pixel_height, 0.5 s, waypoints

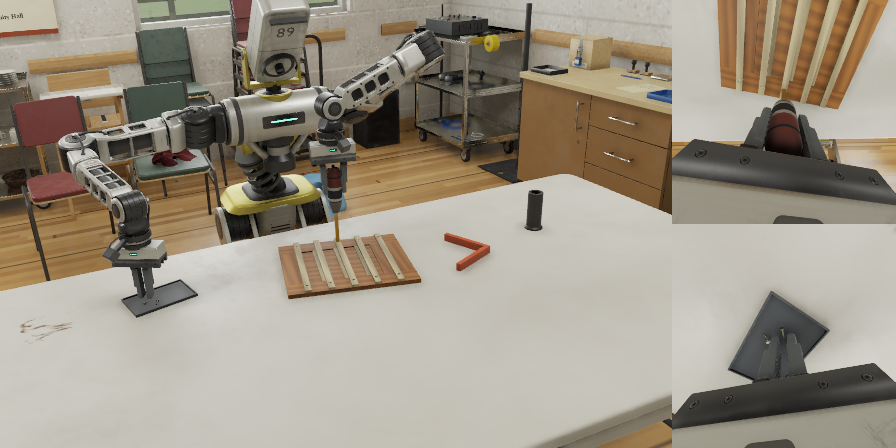R -468 705 1305, 0 100 0, -99 0 14, 10. L -32 568 1556, 1 100 0, -99 1 -14, 36. Base. Camera 734, -2 39 92, 100 5 0

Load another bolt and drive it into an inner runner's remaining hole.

R145291029 L334188163500500500464 B500500500
